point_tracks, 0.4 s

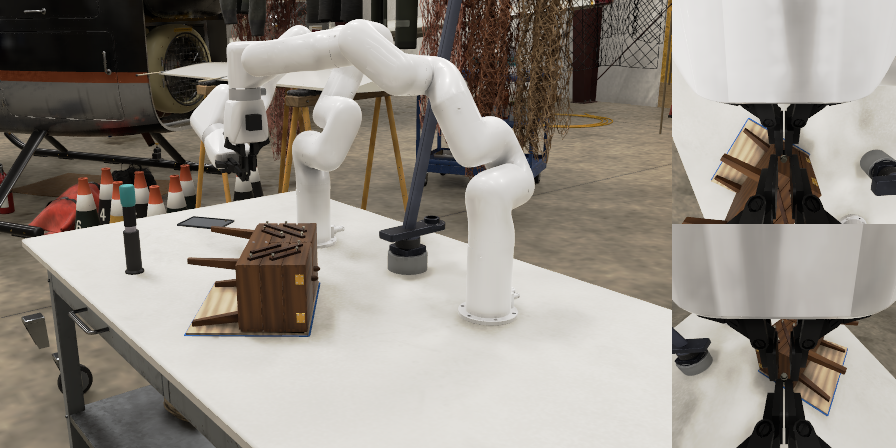R -233 -131 1879, 48 57 -66, -86 15 -49, 2. L -214 -153 1838, 2 96 28, 86 -15 48, 12. Camera 635, -2 -96 -27
0: (222.9, 145.8, 1.958)
1: (245.4, 169.7, 1.884)
2: (237.3, 170.8, 1.873)
10: (244.6, 110.6, 1.805)
11: (253.1, 159.3, 1.846)
12: (241.0, 160.8, 1.831)

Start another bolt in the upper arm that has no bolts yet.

0: (222.9, 145.7, 1.958)
1: (245.0, 169.7, 1.884)
2: (237.6, 170.7, 1.874)
10: (244.8, 110.9, 1.805)
11: (250.9, 159.9, 1.843)
12: (243.4, 160.8, 1.834)
